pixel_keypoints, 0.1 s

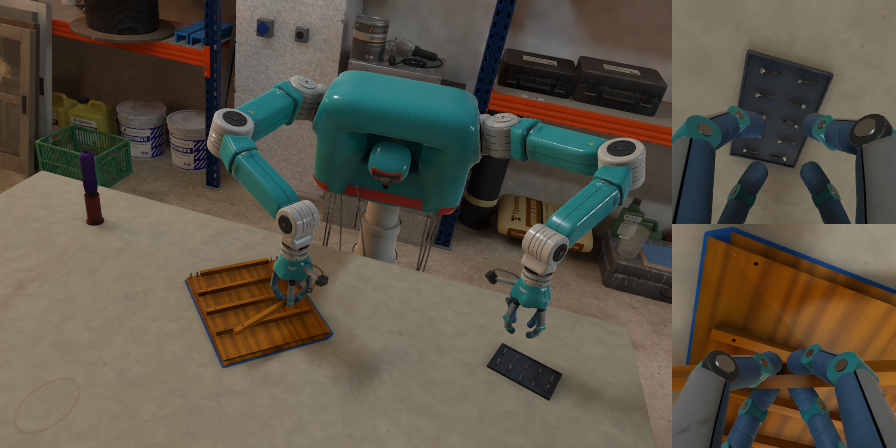R -104 169 1270, -12 84 54, -99 -9 -8, 12, tips 0 -12 122, 12 0 123, 0 13 123, -14 0 123. L 413 227 1242, -6 86 50, -42 -48 77, 38, tips 0 25 123, 26 0 123, 0 -26 123, -26 0 123. Base. Camera 915, 12 -84 -53

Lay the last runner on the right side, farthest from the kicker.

R461567484461632482452628486t501512493i487502493m506484491r514506493 L704597496680651494704675495i500500500m500499500r499500500 B500500500
